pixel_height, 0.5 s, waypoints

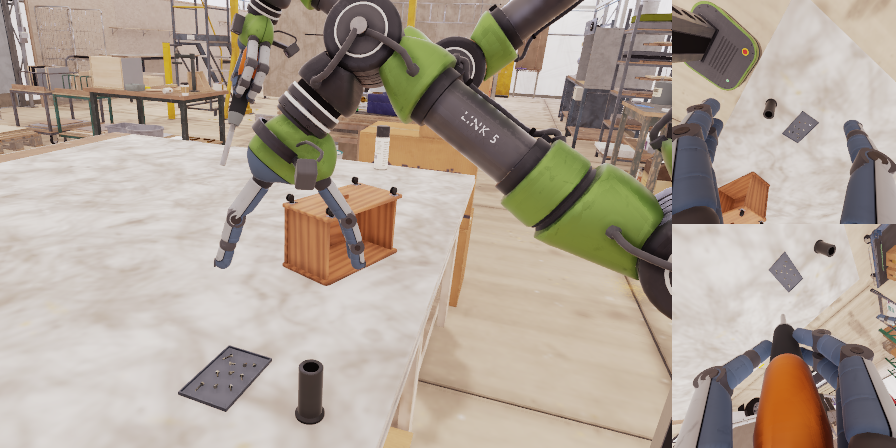R -167 95 902, -17 89 -43, 52 -29 -80, 20, tips 0 -19 144, 12 17 145, -12 18 145. L -41 223 491, -1 100 3, -99 0 -15, 126, tips 0 75 145, 12 -74 146, -12 -74 147. Base. Camera 565, 1 35 94, 100 -4 0

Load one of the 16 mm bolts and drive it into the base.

R241092471500500499486t500517494i500487495m500487495 L292253342500500500500t500500500i500500500m500499500 B504519443
